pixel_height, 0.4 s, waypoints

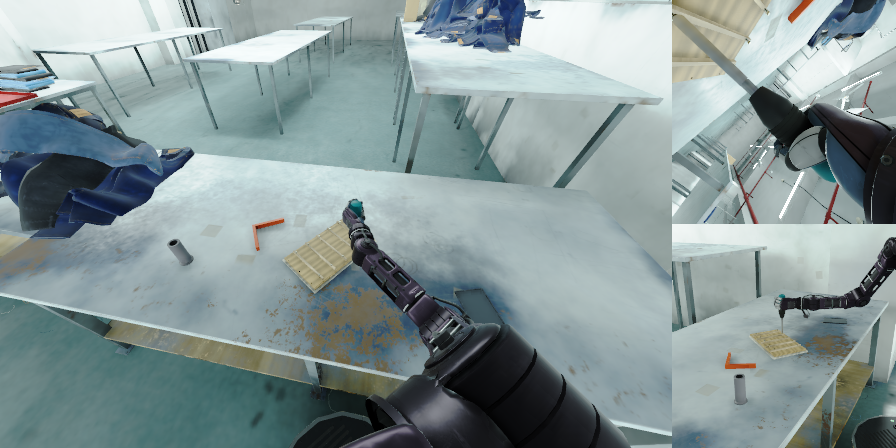R 82 507 588, 51 0 86, -86 6 51, 0, tips 14 38 101, 17 43 103, 4 39 101, -10 39 100, -23 52 92. Base. Head -34 44. Camera 693, 0 70 71, 100 0 0

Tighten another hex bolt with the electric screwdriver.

R360208185500500500500t504519491i499480488m500500500r500502502l501499500 B500500500
